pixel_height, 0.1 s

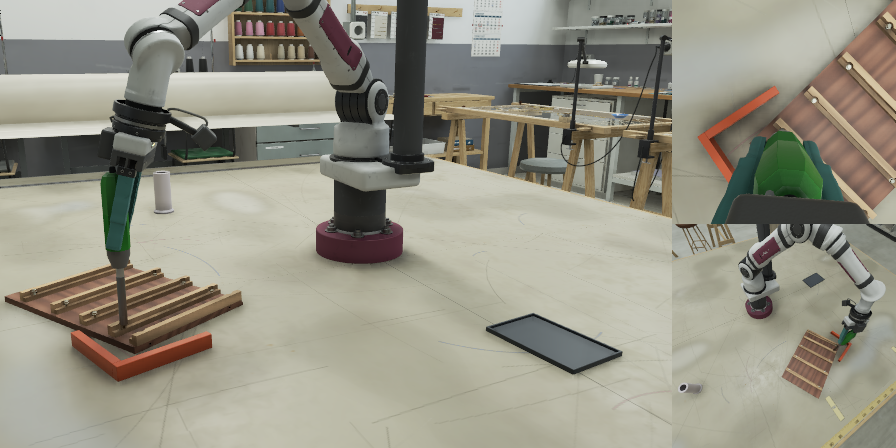R -281 233 799, -25 97 -3, -10 0 100, 29. Camera 379, 0 26 97, 100 0 0

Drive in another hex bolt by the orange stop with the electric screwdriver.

R117237142499500500471
